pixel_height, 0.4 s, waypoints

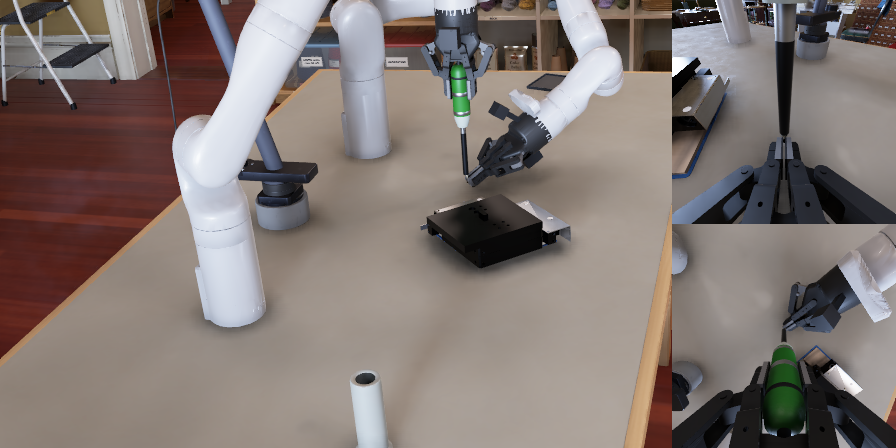R 153 634 1793, -1 100 -2, 92 0 -38, 31. L 178 818 1801, -83 47 -29, -33 0 94, 2. Camera 851, -5 44 90, 99 12 0

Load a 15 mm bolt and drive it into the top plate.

R460084217500549500470 L478173034500500500498
